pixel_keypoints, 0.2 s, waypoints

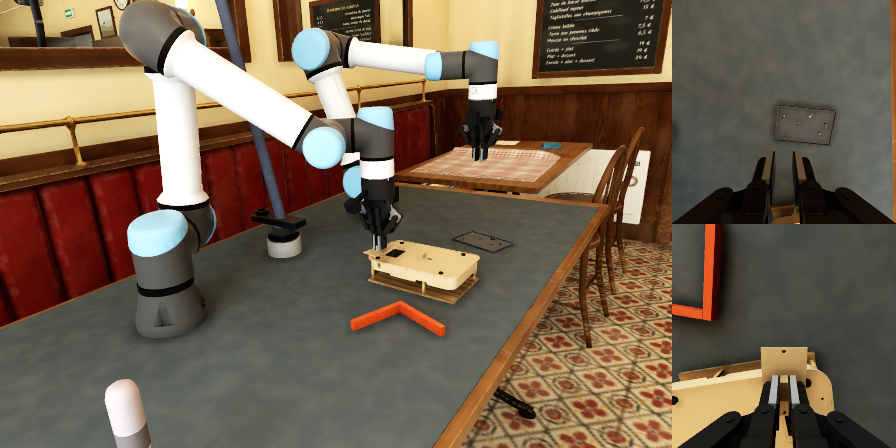R 101 36 1058, 6 95 29, -67 -18 72, 7. L 416 -207 1316, 6 94 32, 65 21 -73, 16. Camera 1257, -6 -95 -32

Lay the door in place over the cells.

R550443535554517538548515532 L644328500647392500637391500
